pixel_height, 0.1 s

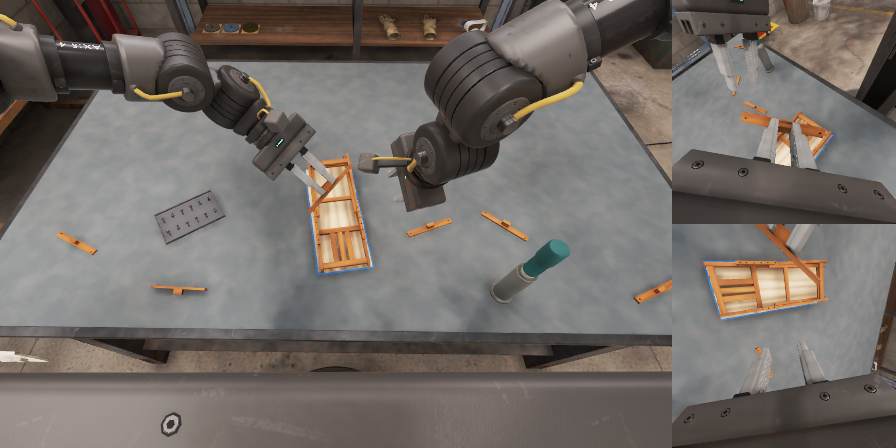R 113 449 364, -12 89 45, -23 -46 86, 36. L -22 449 369, 71 61 -34, -66 44 -61, 17. Base. Head 0 58. Camera 652, 0 85 53, 100 0 0

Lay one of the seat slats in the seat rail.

R406189180487527510500 L329194169520509522493 B500500500
